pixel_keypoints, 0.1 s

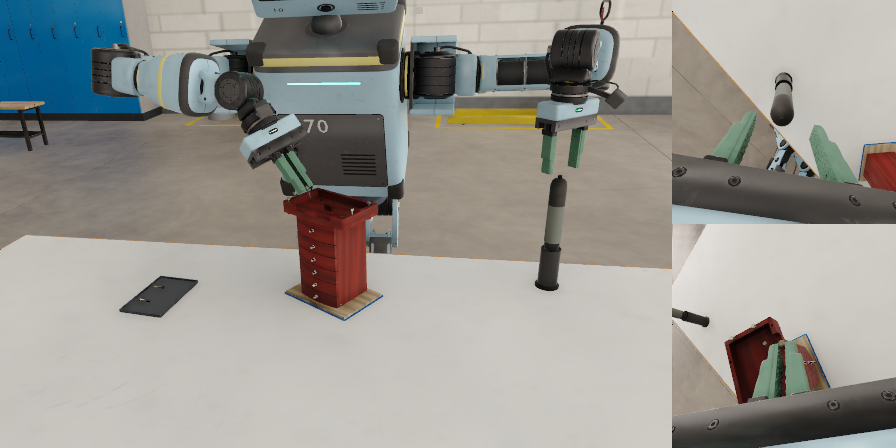R -60 -71 994, 56 83 -4, -76 49 -42, 6. L 429 -114 1044, 4 92 38, -88 21 -43, 62. Base. Camera 575, -4 -92 -38

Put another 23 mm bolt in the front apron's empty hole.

R447358490487437488479443487 L730315500 B500500500
